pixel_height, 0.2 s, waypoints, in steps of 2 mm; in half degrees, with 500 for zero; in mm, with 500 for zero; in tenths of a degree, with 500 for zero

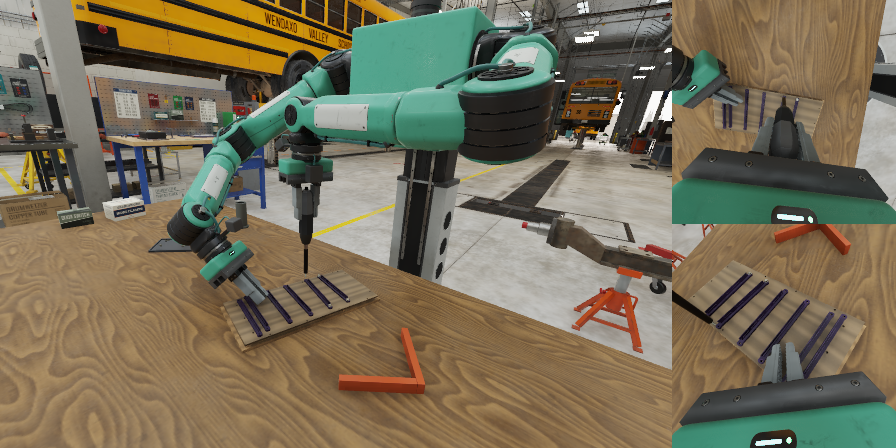R -150 365 560, 69 71 -15, -21 0 -98, 7. L -60 203 655, 0 100 0, 83 0 56, 30. Base. Camera 1155, 1 33 94, 100 -4 0

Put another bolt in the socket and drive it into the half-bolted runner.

R259295395500500500501 L305213474500500500490 B500500500
